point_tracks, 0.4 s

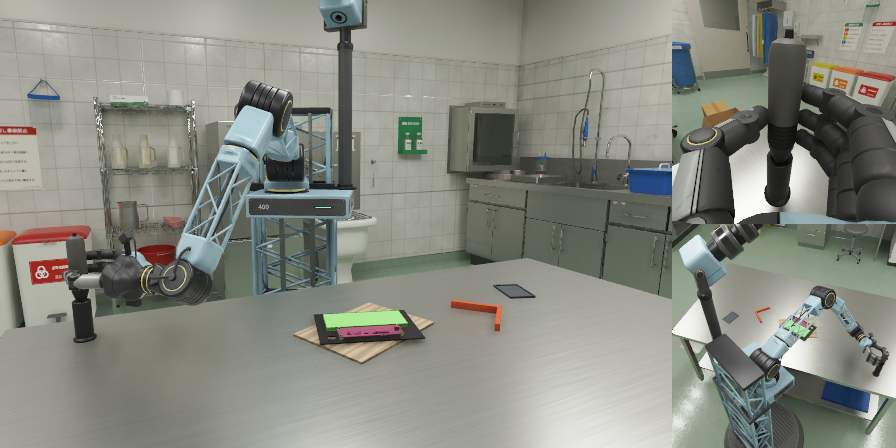R -574 109 1014, -95 -5 31, 32 -18 93, 31, tips 0 -28 175, 30 26 177, 0 26 177, -30 25 177. Base. Camera 444, 0 -98 -17
0: (124.4, 275.6, 0.976)
1: (72.3, 274.2, 0.990)
2: (91.2, 267.9, 1.037)
3: (0.000, -0.028, 0.175)
4: (0.030, 0.026, 0.177)
5: (0.000, 0.026, 0.177)
6: (-0.030, 0.025, 0.177)
base: (0.000, 0.000, 0.000)

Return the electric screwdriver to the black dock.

0: (124.9, 277.8, 0.978)
1: (75.8, 275.3, 0.999)
2: (89.0, 270.9, 1.032)
3: (0.000, 0.000, 0.164)
4: (0.030, 0.012, 0.173)
5: (0.000, 0.010, 0.171)
6: (-0.030, 0.009, 0.172)
